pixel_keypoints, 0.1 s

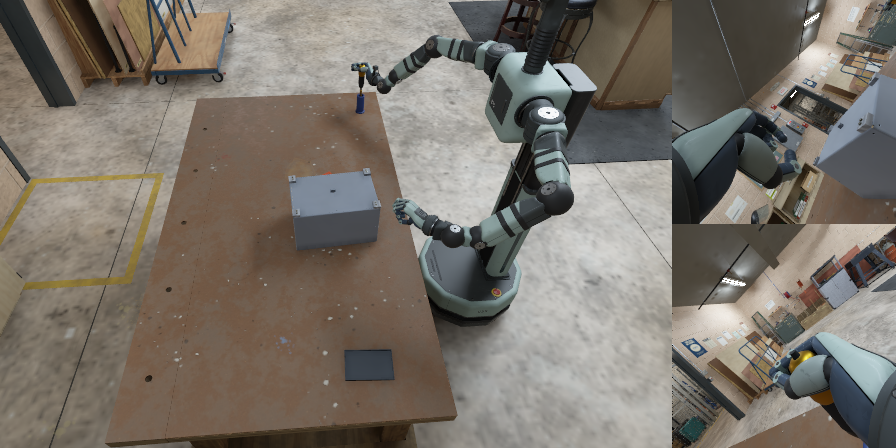R 84 -767 2031, -96 -25 13, 28 -75 60, 0, tips 13 34 101, 18 36 103, 5 30 100, -10 38 102. L 185 -33 1328, -71 13 69, 39 89 24, 6, tips 14 -26 91, 15 -53 92, 5 -37 62, -9 -34 55. Base. Camera 1251, 0 -67 -75

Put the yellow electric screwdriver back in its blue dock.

R540276507516270508517267508t509521490i495472478m500497498r500501500 L589474500557486499556479501t500500500i500500500m500500500r500500500 B500500500
